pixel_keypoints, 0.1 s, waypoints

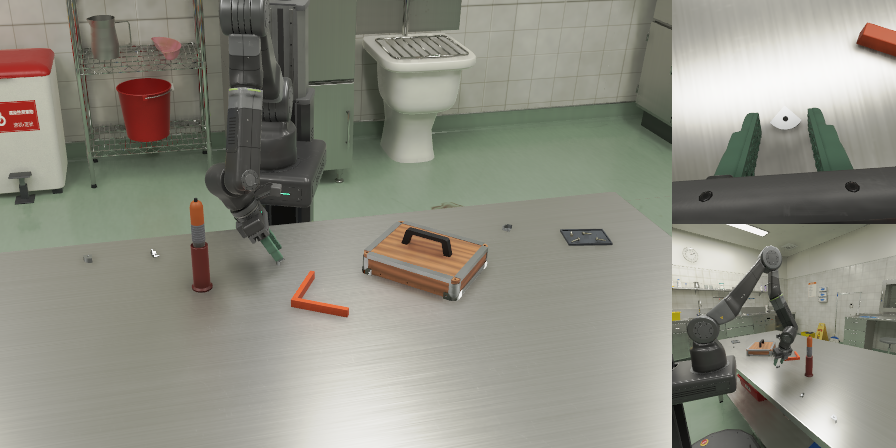R -144 65 1946, 48 74 47, 12 47 -87, 38. Base. Camera 1005, 1 -88 -47

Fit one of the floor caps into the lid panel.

R413488502 B500500500
